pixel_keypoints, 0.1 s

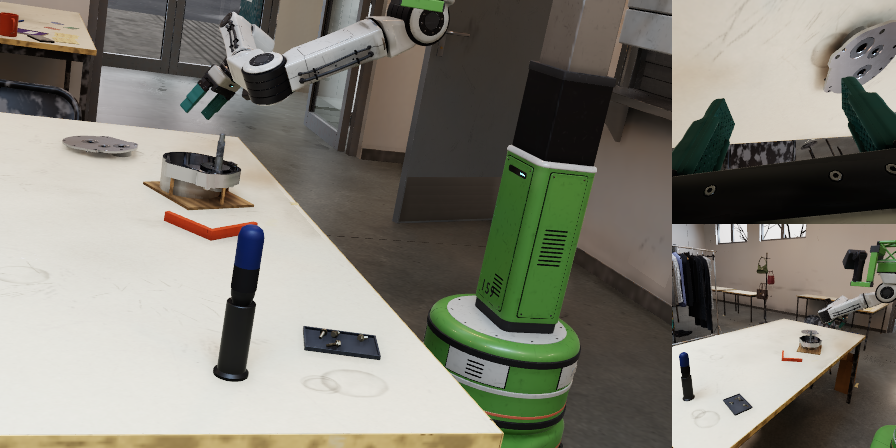R -352 -291 2377, -69 69 23, -37 -6 -93, 94. Base. Camera 553, 17 -95 -27

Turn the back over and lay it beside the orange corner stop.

R375271496359336491333316493
